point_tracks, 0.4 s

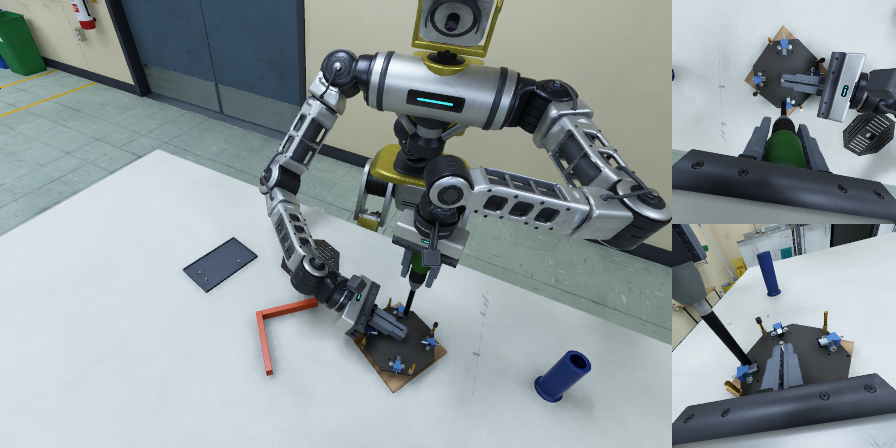R 124 212 692, 84 54 2, -37 62 -69, 2. L 151 94 645, -5 74 67, -88 -35 33, 36. Base. Camera 658, 4 -73 -68
0: (346.5, 298.1, 0.690)
1: (399.2, 325.7, 0.700)
2: (396.4, 335.2, 0.685)
10: (432.0, 225.9, 0.565)
11: (402.5, 267.8, 0.655)
12: (431.7, 280.0, 0.636)
base: (0.000, 0.000, 0.000)

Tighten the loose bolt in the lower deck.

0: (346.7, 298.9, 0.692)
1: (399.2, 325.9, 0.704)
2: (396.0, 336.5, 0.687)
10: (438.7, 229.5, 0.566)
11: (408.2, 270.8, 0.655)
12: (432.1, 281.6, 0.641)
